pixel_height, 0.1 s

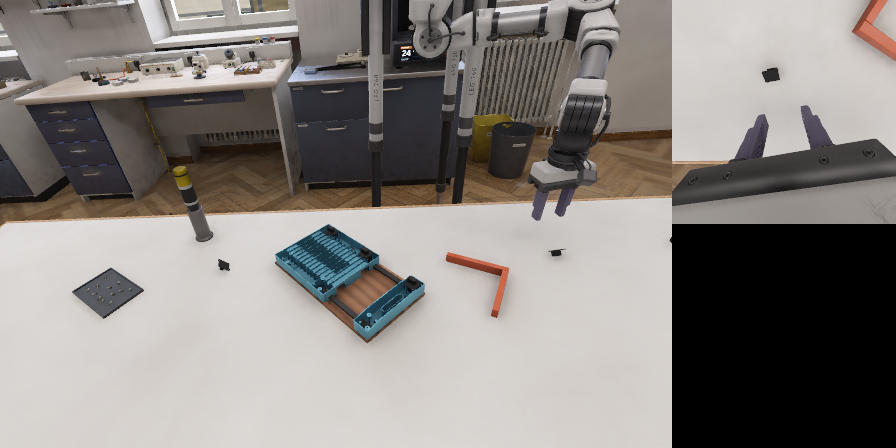R 437 484 665, -1 100 0, -99 -1 -17, 46. Base. Camera 573, -5 58 81, 100 8 0

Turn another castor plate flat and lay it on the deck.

R573212087500470500500
